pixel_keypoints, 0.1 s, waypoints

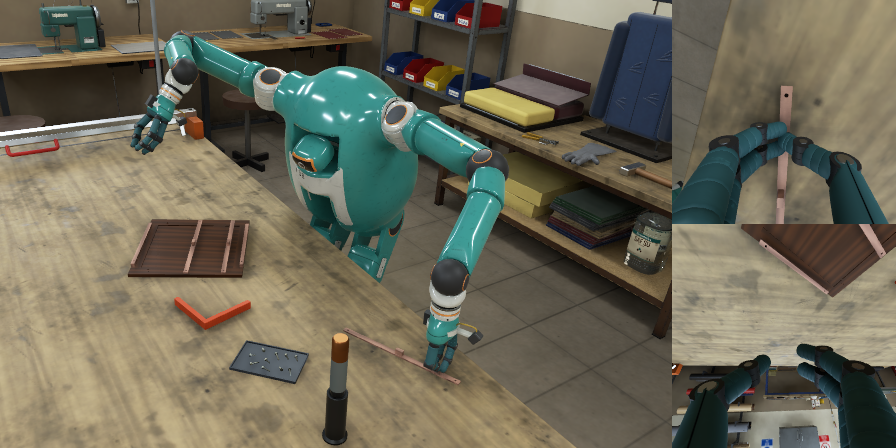R -534 -215 1653, -52 85 -2, 65 38 -66, 28, tips 0 -23 146, 12 22 147, -12 22 147. L 218 307 1310, -2 86 50, -58 40 -71, 0, tips 0 3 139, 12 -5 143, -12 -5 143. Base. Camera 890, 5 -88 -47

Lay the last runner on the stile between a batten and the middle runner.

R327325500301378498307384502t500501500i500500500m500500500 L605646500595718496603704504t500514506i500490504m500490504 B501500500
